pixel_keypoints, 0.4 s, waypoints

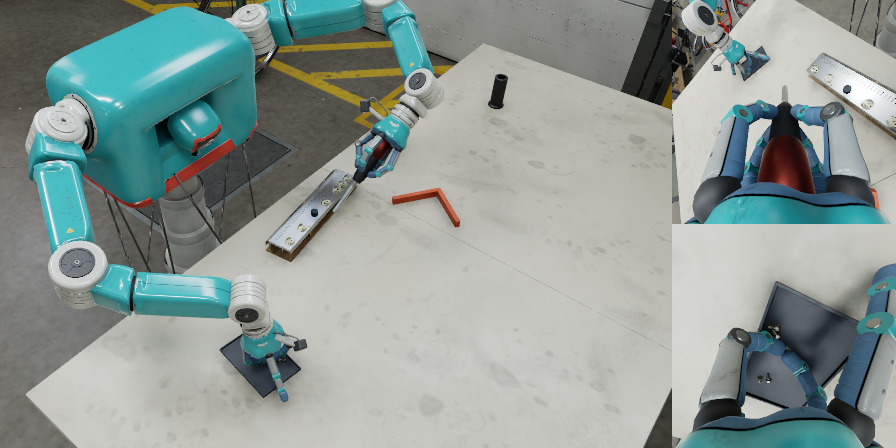R -132 279 1273, 12 67 73, -93 34 -16, 1, tips 0 -8 111, 96 0 108, 0 6 109, -97 0 107. L 65 -120 1366, -59 80 7, -73 -57 38, 22, tips 0 19 121, 18 0 122, 0 -17 121, -18 0 121. Base. Camera 1091, 0 -71 -70

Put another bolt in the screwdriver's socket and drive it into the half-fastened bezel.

R422658500441707497427711499t500499500i500500500m500505505r501500501 L560349498523411497533421501t501480488i468499477m505529479r531499477 B499500500
